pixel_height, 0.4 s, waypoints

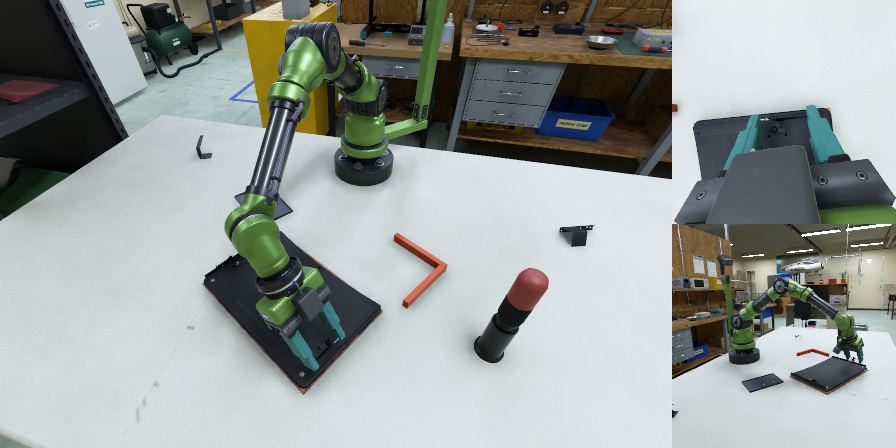R -33 492 239, 40 85 -33, -64 1 -76, 53. Camera 542, -2 69 73, 100 2 0

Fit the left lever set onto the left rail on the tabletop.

R322348042499499500494
